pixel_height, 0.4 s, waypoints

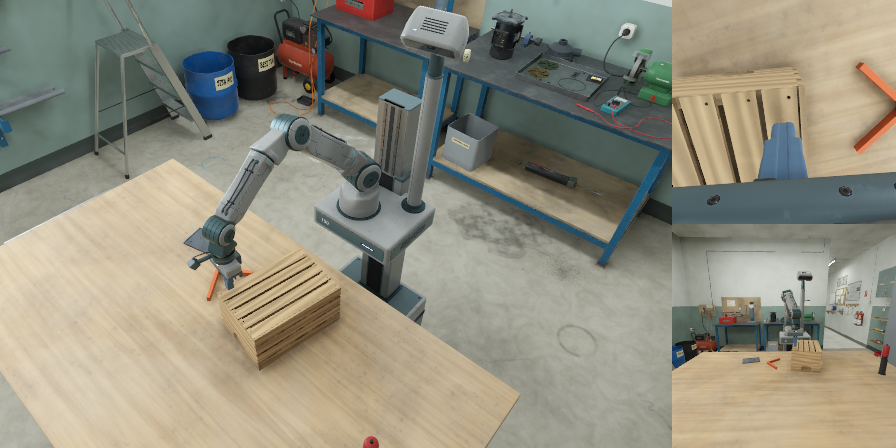R -297 1158 967, 0 100 0, -62 0 78, 0. Base. Camera 1351, 1 68 73, 100 -2 0

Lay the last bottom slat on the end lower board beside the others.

R227289176500500501500 B500500500
